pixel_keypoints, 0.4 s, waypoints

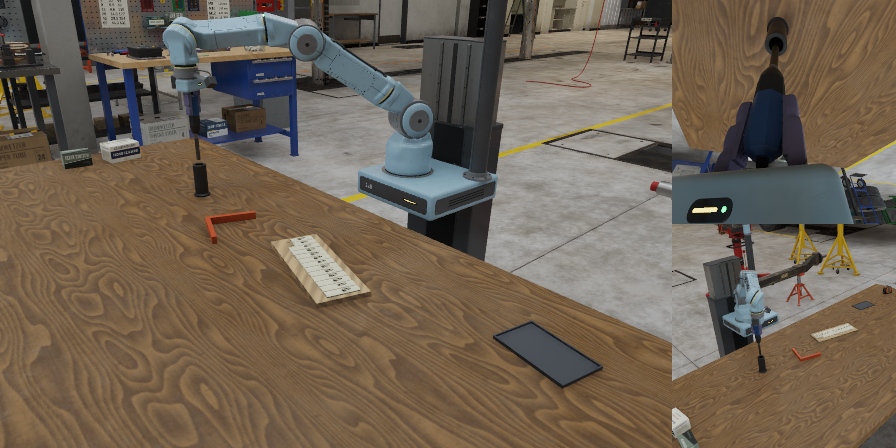R -408 -319 1464, -1 92 40, -35 37 -86, 28. Base. Camera 551, 0 -92 -40

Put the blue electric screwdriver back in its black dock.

R352290513359353504354356521
